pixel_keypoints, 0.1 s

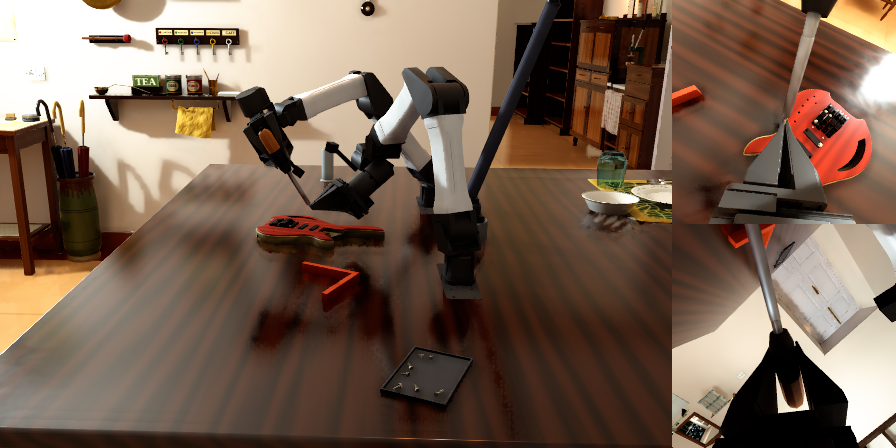R -123 -141 1526, 23 38 -90, 85 -53 -1, 29. L -50 -44 1580, -75 66 -6, -30 -26 92, 1. Camera 1262, 1 -96 -28

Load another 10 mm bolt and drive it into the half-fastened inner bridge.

R438384500437413500453399500 L516421500477469498479471502
